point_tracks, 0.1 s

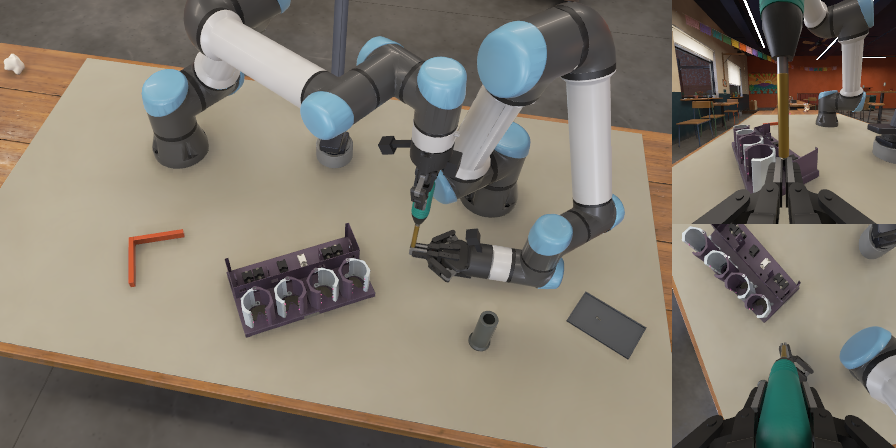R 171 -61 1180, 1 59 81, 40 -74 54, 36. L 187 59 1341, -98 -16 11, 19 -79 58, 3. Camera 2011, 0 -59 -81
0: (430.5, 148.6, 1.083)
1: (418.8, 201.9, 1.165)
2: (428.1, 181.3, 1.194)
10: (475.3, 258.9, 1.328)
11: (420.7, 245.6, 1.348)
12: (419.6, 254.2, 1.334)

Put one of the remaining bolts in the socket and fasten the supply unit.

0: (430.1, 149.2, 1.083)
1: (415.1, 199.1, 1.170)
2: (429.8, 185.4, 1.190)
10: (475.3, 258.8, 1.328)
11: (420.9, 245.2, 1.347)
12: (419.6, 254.2, 1.333)
